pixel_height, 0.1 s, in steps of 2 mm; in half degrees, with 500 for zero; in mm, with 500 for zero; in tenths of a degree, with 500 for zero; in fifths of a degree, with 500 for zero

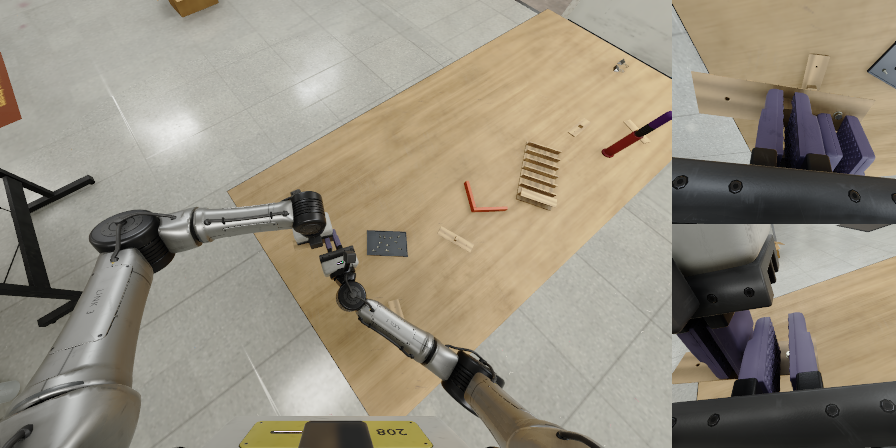R -16 641 216, -31 -1 95, 95 2 31, 11. L -60 648 212, 0 100 0, 96 0 26, 7. Base. Head 0 69. Camera 1612, 0 93 37, 100 0 0

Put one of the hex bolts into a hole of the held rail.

R329235485 L314237482500500500493 B500500500
